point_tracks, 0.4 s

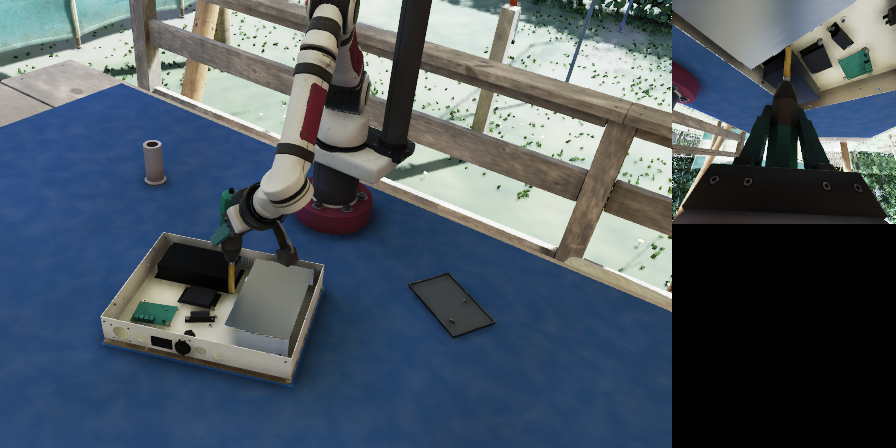R -181 19 1024, -47 28 83, -78 30 -55, 34. Camera 768, 9 -81 -58
0: (253.3, 213.4, 0.924)
1: (241.3, 229.4, 1.039)
2: (213.3, 239.3, 1.010)

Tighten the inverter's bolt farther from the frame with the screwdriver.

0: (251.6, 192.7, 0.902)
1: (230.8, 213.8, 1.008)
2: (220.1, 217.3, 0.998)
